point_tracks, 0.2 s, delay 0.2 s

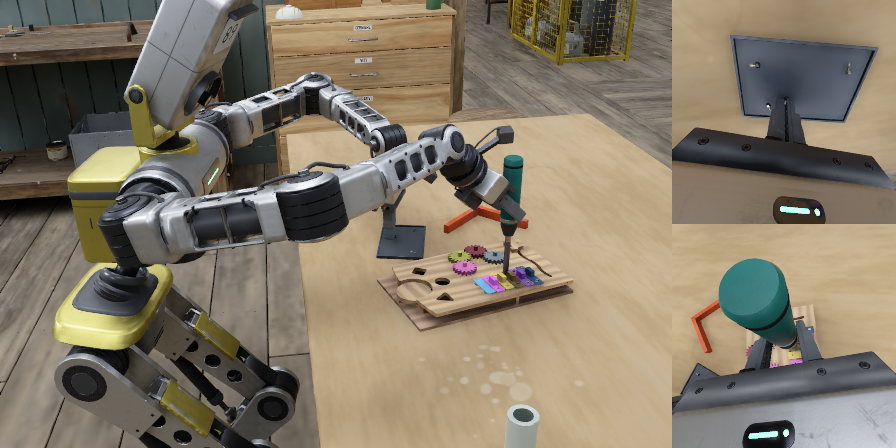R 308 -26 1234, 67 47 57, 42 38 -82, 33. L 116 19 1504, 4 90 43, -30 42 -85, 2. Base. Camera 691, -4 -90 -43
0: (471.1, 173.4, 1.166)
1: (500.1, 202.8, 1.256)
2: (518.9, 213.8, 1.212)
10: (388.2, 180.1, 1.452)
11: (387.5, 233.9, 1.495)
12: (389.9, 229.5, 1.514)
base: (0.000, 0.000, 0.000)

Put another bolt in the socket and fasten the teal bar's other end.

0: (471.2, 175.9, 1.168)
1: (505.4, 208.6, 1.245)
2: (513.0, 213.0, 1.228)
10: (387.5, 172.1, 1.446)
11: (388.1, 226.6, 1.487)
12: (390.6, 222.8, 1.504)
